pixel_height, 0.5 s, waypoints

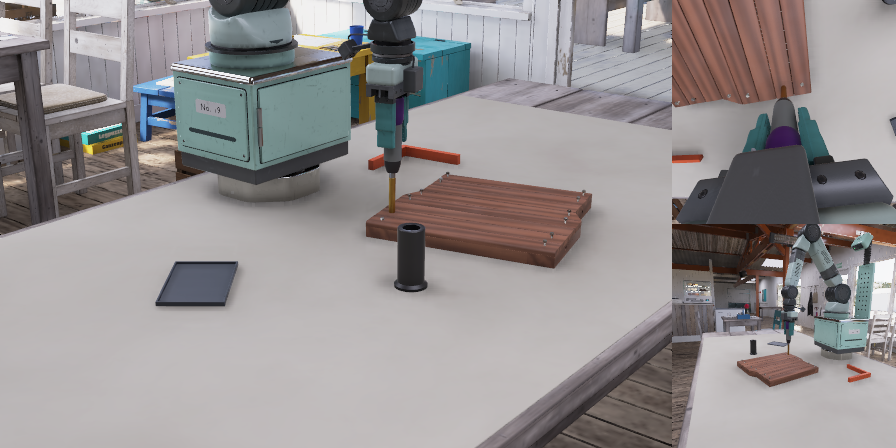R 83 428 1568, 0 100 0, -46 0 -89, 35. Camera 583, -1 34 94, 100 1 0

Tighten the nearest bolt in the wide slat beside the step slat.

R391131164499495500491
